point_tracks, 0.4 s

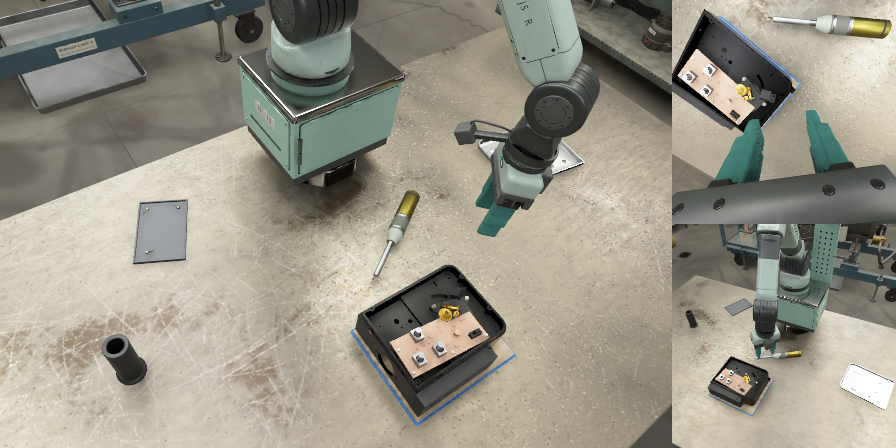R 236 -14 782, -17 62 77, 13 -76 64, 46. Camera 829, 8 -60 -80
0: (522.1, 158.7, 0.690)
1: (488.1, 230.1, 0.761)
2: (485.5, 198.3, 0.803)

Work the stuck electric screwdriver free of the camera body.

0: (517.6, 155.5, 0.693)
1: (490.9, 228.6, 0.763)
2: (478.0, 196.5, 0.805)
